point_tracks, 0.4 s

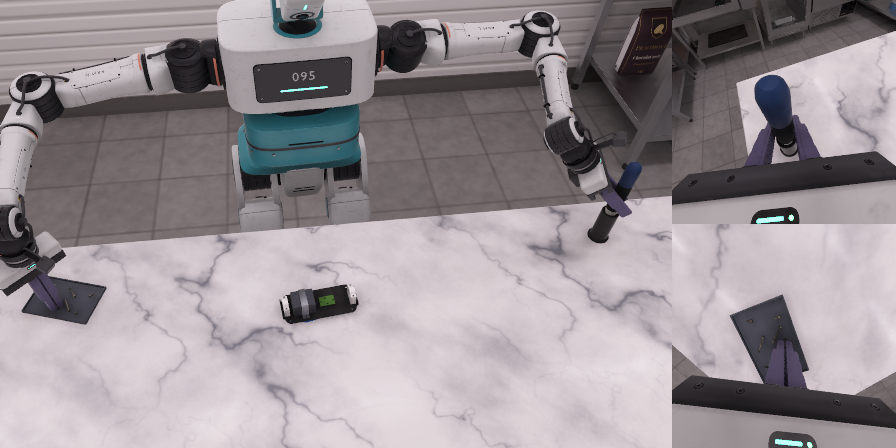R -604 167 1236, -1 65 76, -65 58 -50, 2. L 642 -44 1299, 70 52 49, -11 75 -65, 31. Base. Camera 1821, 0 -66 -76
0: (30.3, 268.2, 1.144)
1: (56.9, 298.2, 1.241)
2: (47.8, 304.7, 1.230)
10: (595.4, 173.4, 1.240)
11: (623.5, 211.8, 1.282)
12: (618.7, 195.3, 1.315)
base: (0.000, 0.000, 0.000)

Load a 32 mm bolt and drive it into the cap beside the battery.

0: (26.7, 261.5, 1.127)
1: (55.1, 292.5, 1.224)
2: (46.6, 298.8, 1.214)
10: (599.9, 164.2, 1.219)
11: (626.8, 198.6, 1.271)
12: (624.8, 192.1, 1.284)
